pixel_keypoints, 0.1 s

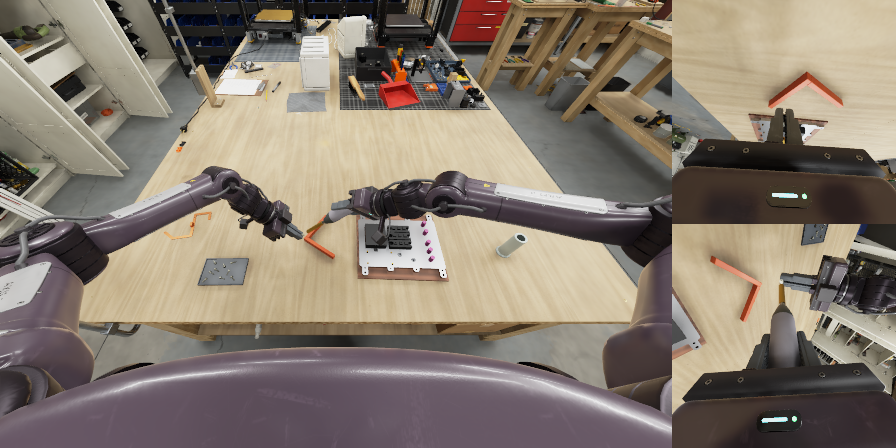R 15 -42 630, -70 4 71, -70 -26 -67, 36. L -122 35 727, 55 48 68, 0 -82 57, 3. Base. Head 0 55. Camera 721, 0 -57 -82

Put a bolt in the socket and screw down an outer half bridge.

R539469499507478480502475519 L435486495463511492462516499 B500500500
